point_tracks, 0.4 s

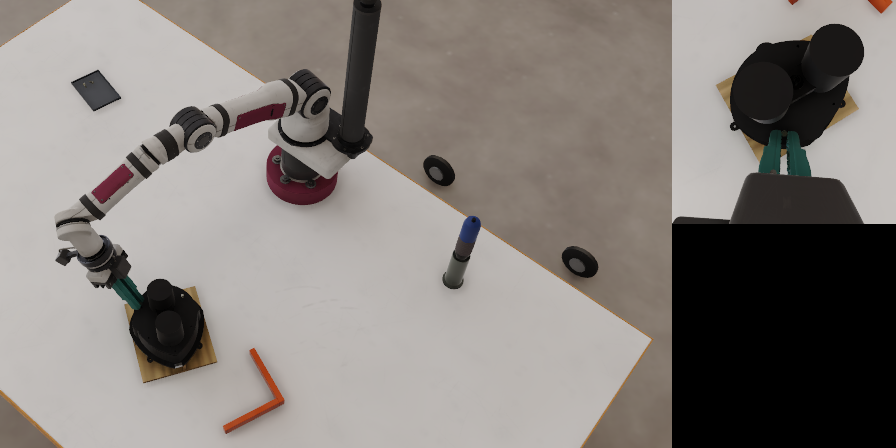R -406 156 1751, 31 63 71, -28 77 -57, 6. Camera 1655, 6 -56 -83
0: (105.6, 264.2, 1.666)
1: (137.6, 294.5, 1.759)
2: (132.3, 305.0, 1.744)

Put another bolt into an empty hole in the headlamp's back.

0: (105.8, 267.1, 1.669)
1: (137.1, 298.4, 1.760)
2: (133.1, 306.5, 1.748)
